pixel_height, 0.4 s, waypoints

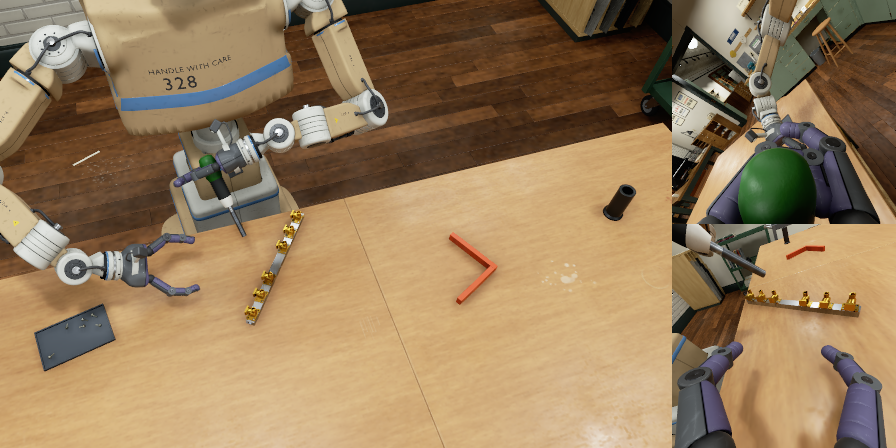R -310 1066 662, 86 43 29, 17 29 -94, 93, tips 0 -57 146, 0 53 147. L -323 919 770, -90 20 -40, -17 67 73, 0, tips 0 4 140, 0 19 68. Base. Camera 1131, 1 81 59, 100 -1 0

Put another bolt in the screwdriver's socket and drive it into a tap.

R151285054500489527473t500511500i500482488 L171188135455532466500t500493498i498470453 B500500500
